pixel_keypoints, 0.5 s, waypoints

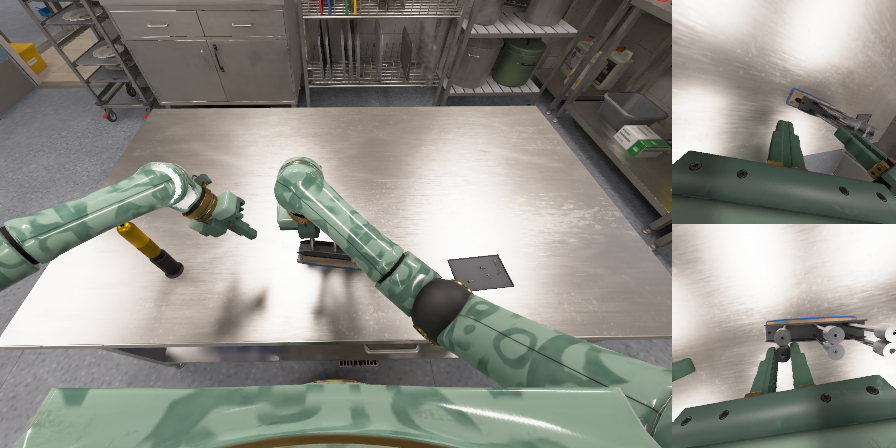R -60 21 623, -1 40 91, 100 -4 3, 18. L -203 23 630, 50 45 74, 86 -37 -36, 0. Base. Head 0 55. Camera 1431, 0 -57 -82

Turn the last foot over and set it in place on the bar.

R469479502463513501484512502 L371476500419510498410516502 B500500500
